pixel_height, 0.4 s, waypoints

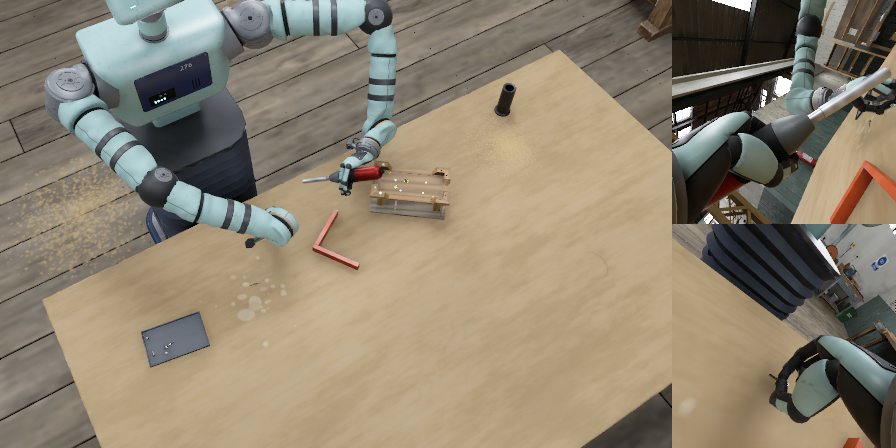R -164 1472 869, 0 100 0, -20 0 98, 0, tips 15 34 90, 16 45 91, 5 38 53. L 23 1363 922, -21 59 -78, 46 76 46, 0, tips 13 -34 102, 18 -39 103, 5 -34 100. Base. Camera 1492, 0 86 52, 100 0 0

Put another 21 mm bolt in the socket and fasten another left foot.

R277215063501519483500t500505498i501495497m500500500 L342207151498492499500t494480490i497519488m500502498 B500500500
